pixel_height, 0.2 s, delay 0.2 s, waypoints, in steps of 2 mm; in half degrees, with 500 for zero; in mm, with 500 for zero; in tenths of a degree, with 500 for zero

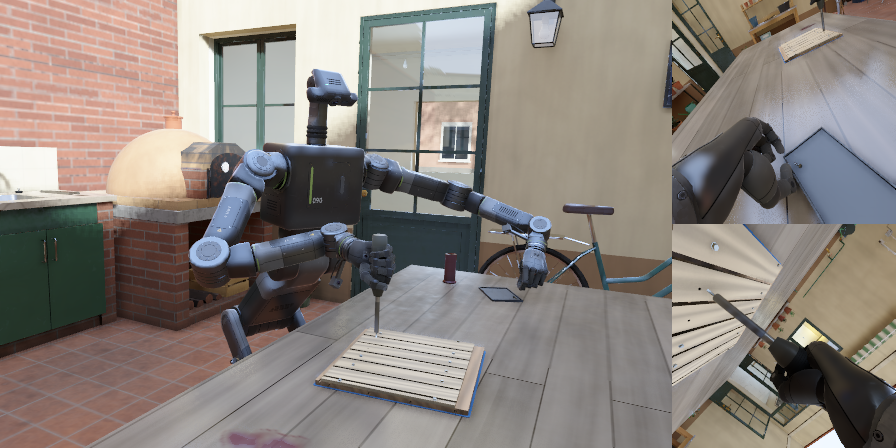R 98 263 1040, -4 10 -99, 99 13 -2, 0, tips 36 63 102, 20 36 69, 5 35 70, -9 31 65, -21 30 62. L 584 407 1520, -25 97 -1, 22 7 97, 7, tips 17 -31 106, 18 -63 108, 7 -43 74, -10 -40 66, -21 -39 60. Base. Camera 1198, 0 14 99, 100 -3 0

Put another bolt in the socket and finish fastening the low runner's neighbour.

R378279467500500501500t499502499i502510487m501507487r498512489l499511484 L519290395500500501501t500500500i500500500m500500500r500500500l500500500 B500500500
